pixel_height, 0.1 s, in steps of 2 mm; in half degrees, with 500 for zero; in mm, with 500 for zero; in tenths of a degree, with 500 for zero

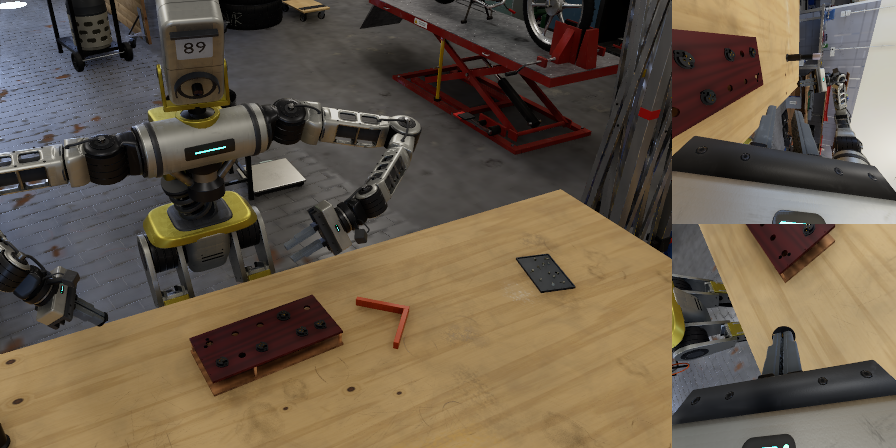R -492 886 997, 54 79 29, 17 24 -96, 2. L -91 817 1138, -83 34 -44, -42 -90 10, 23. Base. Camera 1794, 0 55 84, 100 0 0

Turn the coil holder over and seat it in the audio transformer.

R120305461514509488498 L286246493477504512500 B500500500
